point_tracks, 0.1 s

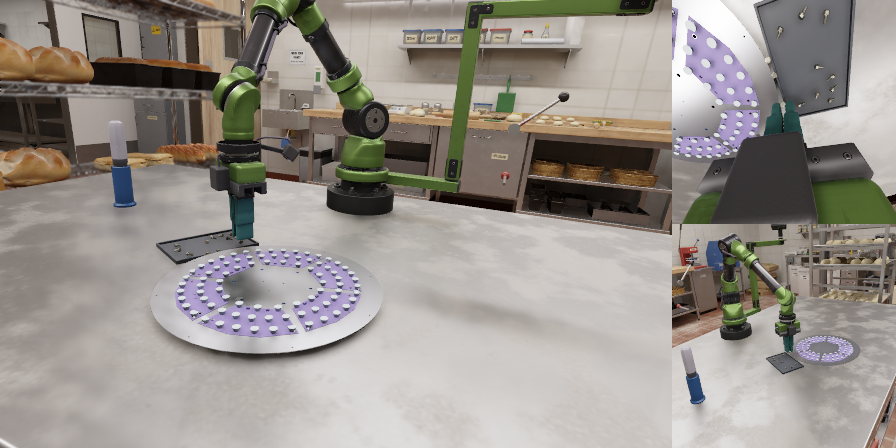R -161 12 687, -3 95 32, -59 -28 76, 6. Camera 263, 5 -95 -30
0: (238.7, 160.5, 0.648)
1: (245.0, 232.0, 0.677)
2: (238.6, 227.6, 0.697)

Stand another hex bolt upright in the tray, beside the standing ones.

0: (242.7, 164.3, 0.652)
1: (247.3, 235.6, 0.678)
2: (240.6, 231.2, 0.698)
